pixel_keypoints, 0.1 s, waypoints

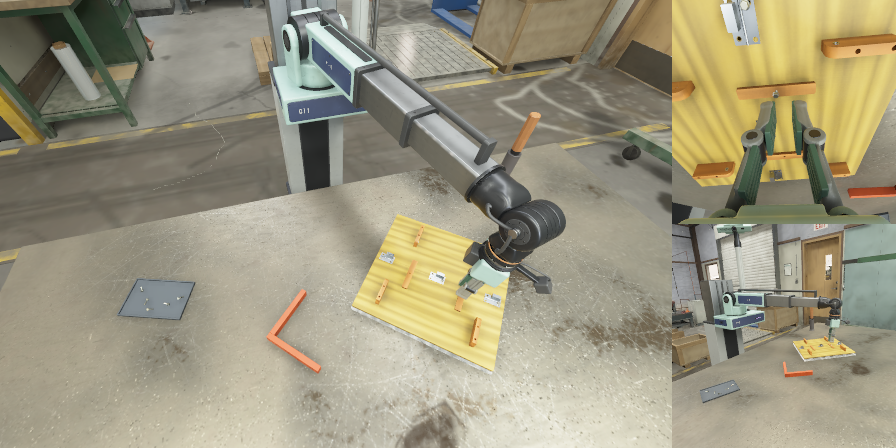R 284 140 665, -13 61 79, -48 66 -58, 15. Base. Camera 670, -1 -64 -77

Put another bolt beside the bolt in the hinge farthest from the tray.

R607527490589578472582593469 B500500500
